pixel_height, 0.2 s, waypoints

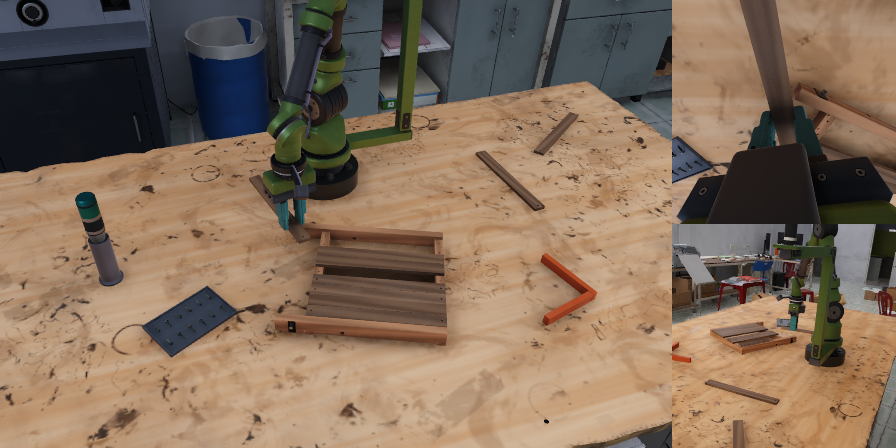R -92 790 973, -1 100 0, 87 0 49, 26. Camera 857, 0 64 77, 100 0 0

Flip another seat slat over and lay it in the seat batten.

R314219069500477499496
